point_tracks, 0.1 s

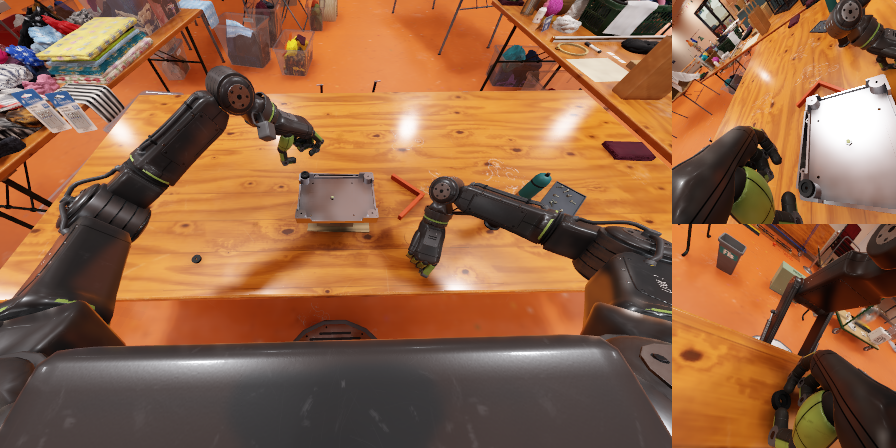R 244 111 641, 1 53 85, -32 81 -50, 10, tips 17 30 106, 18 64 107, 6 45 63, -10 43 56, -22 42 51. L -86 -166 580, 1 52 85, -86 44 -27, 22, tips 17 -21 106, 17 -73 107, 7 -44 74, -10 -41 65, -21 -39 60. Base. Head -1 58. Camera 602, 0 -52 -85
0: (436.2, 243.0, 0.539)
1: (421.0, 257.3, 0.648)
2: (419.7, 266.6, 0.633)
3: (0.017, 0.030, 0.106)
4: (0.018, 0.064, 0.107)
5: (0.006, 0.045, 0.063)
6: (-0.010, 0.043, 0.056)
7: (-0.022, 0.042, 0.051)
10: (294.3, 115.5, 0.477)
11: (294.4, 161.7, 0.574)
12: (308.9, 155.7, 0.585)
13: (0.017, -0.021, 0.106)
14: (0.017, -0.073, 0.107)
15: (0.007, -0.044, 0.074)
16: (-0.010, -0.041, 0.065)
17: (-0.021, -0.039, 0.060)
base: (0.000, 0.000, 0.000)
head: (-0.024, 1.019)

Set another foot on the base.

0: (439.4, 240.0, 0.524)
1: (423.0, 256.7, 0.631)
2: (422.1, 263.0, 0.621)
3: (0.018, 0.036, 0.104)
4: (0.019, 0.058, 0.105)
5: (0.006, 0.044, 0.063)
7: (-0.021, 0.041, 0.051)
10: (294.4, 115.4, 0.477)
11: (294.7, 161.6, 0.574)
12: (308.9, 155.7, 0.585)
13: (0.017, -0.022, 0.106)
15: (0.007, -0.043, 0.074)
17: (-0.021, -0.039, 0.059)
